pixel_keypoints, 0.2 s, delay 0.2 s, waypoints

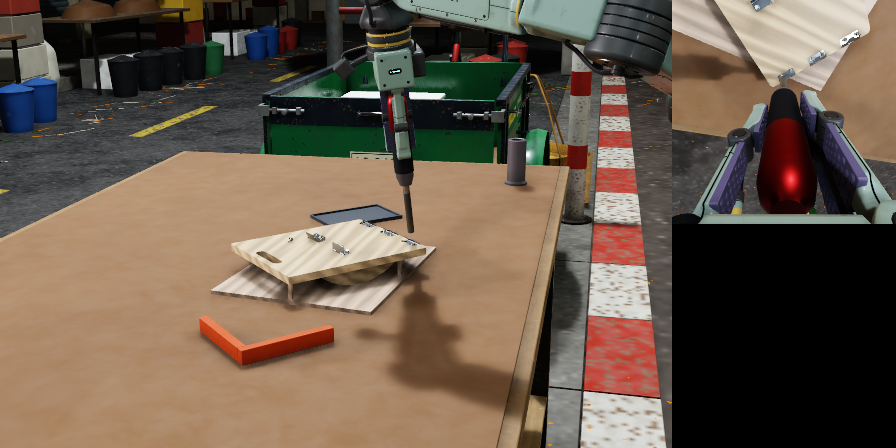R 99 -123 1396, 14 91 40, -4 -39 92, 29. Base. Camera 483, -2 -96 -28

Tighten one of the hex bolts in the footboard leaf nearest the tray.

R556247550559365546556358536 B500500500
